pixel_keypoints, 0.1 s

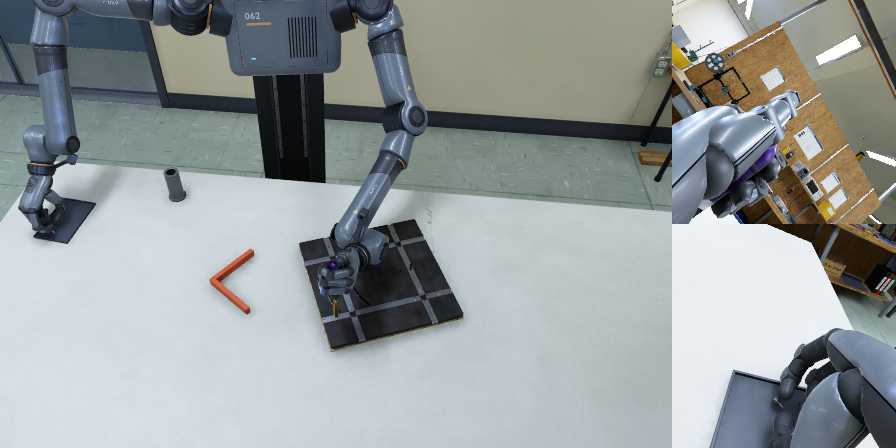R -729 4 1470, 21 75 63, -48 64 -61, 2, tips 17 33 108, 25 60 109, 6 43 74, -13 40 66. L -53 94 1132, -91 3 -41, -38 -50 78, 0, tips 69 -94 79, 25 -46 84, 6 -35 71, -13 -36 71. Base. Camera 1087, 0 -69 -73

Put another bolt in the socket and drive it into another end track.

R195447500224495502216506498t500500500i500501500m500500500r500500500 L526563500471564501474573501t499499500i500501498m500498496r500499497 B500500500
